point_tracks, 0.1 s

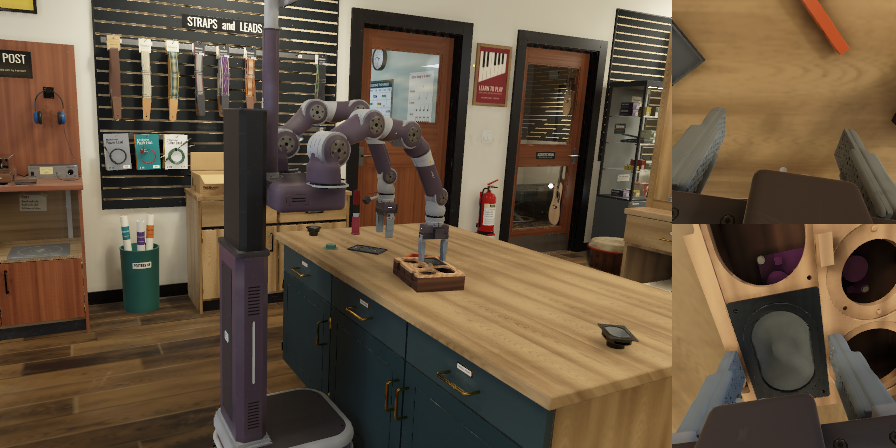R 349 122 1948, -3 98 18, -97 1 -25, 73. L 191 32 2126, -3 98 19, 27 20 -94, 94. Base. Camera 554, 3 -98 -19
0: (433.4, 224.1, 1.927)
1: (442.9, 256.3, 1.960)
2: (419.3, 257.0, 1.937)
10: (384.8, 201.0, 2.103)
11: (388.4, 234.1, 2.072)
12: (378.3, 228.1, 2.180)
base: (0.000, 0.000, 0.000)

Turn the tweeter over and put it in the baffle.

0: (433.4, 222.2, 1.925)
1: (443.0, 254.4, 1.958)
2: (419.3, 255.1, 1.935)
10: (383.1, 201.1, 2.108)
11: (386.8, 234.0, 2.079)
12: (376.5, 228.2, 2.184)
base: (0.000, 0.000, -0.001)
